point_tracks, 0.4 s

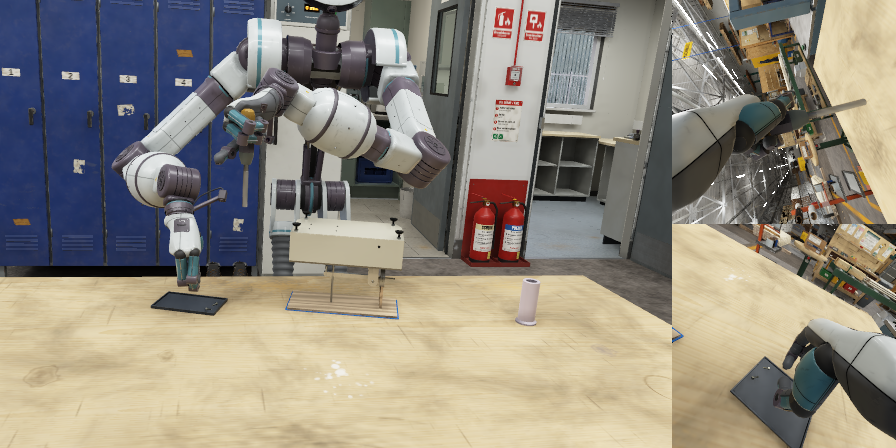R -319 145 1353, 6 97 25, 12 25 -96, 7, tips 24 37 133, 27 73 135, 8 54 93. L -134 -151 1134, 47 56 -68, 82 1 57, 0, tips 84 -118 98, 31 -46 88, 8 -47 77. Base. Camera 532, 6 -97 -24
0: (186.8, 236.3, 1.322)
1: (193.7, 285.5, 1.366)
2: (192.5, 289.6, 1.340)
3: (0.024, 0.037, 0.133)
4: (0.027, 0.073, 0.135)
5: (0.008, 0.054, 0.093)
10: (240.9, 114.6, 1.216)
11: (268.4, 143.1, 1.140)
12: (259.0, 142.2, 1.128)
13: (0.084, -0.118, 0.098)
14: (0.031, -0.046, 0.088)
15: (0.008, -0.047, 0.077)
base: (0.000, 0.000, 0.000)

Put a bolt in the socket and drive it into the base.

0: (186.7, 236.3, 1.323)
1: (193.5, 285.9, 1.363)
2: (192.6, 289.0, 1.343)
3: (0.024, 0.043, 0.133)
4: (0.027, 0.072, 0.135)
10: (241.0, 114.1, 1.216)
11: (268.4, 142.9, 1.140)
12: (258.9, 142.0, 1.129)
13: (0.084, -0.117, 0.099)
14: (0.031, -0.046, 0.084)
15: (0.007, -0.050, 0.073)
